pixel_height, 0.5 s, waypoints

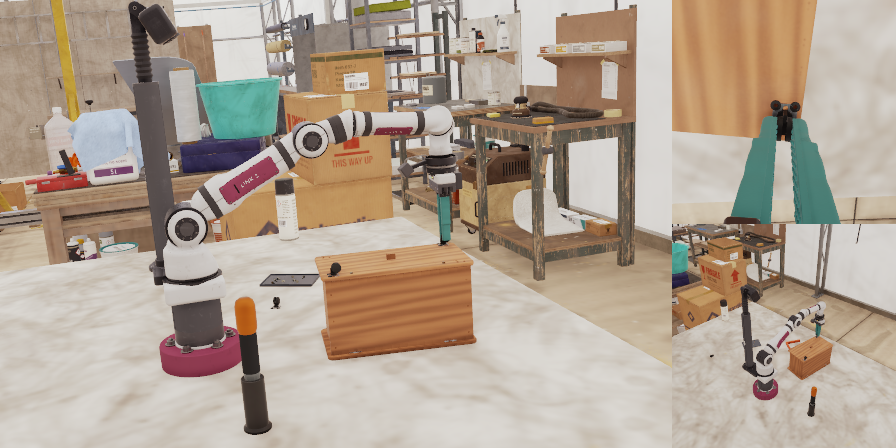R 206 409 1600, 1 100 0, -12 0 99, 11. Camera 608, -2 22 97, 100 8 0

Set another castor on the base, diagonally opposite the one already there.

R444232199500501500511
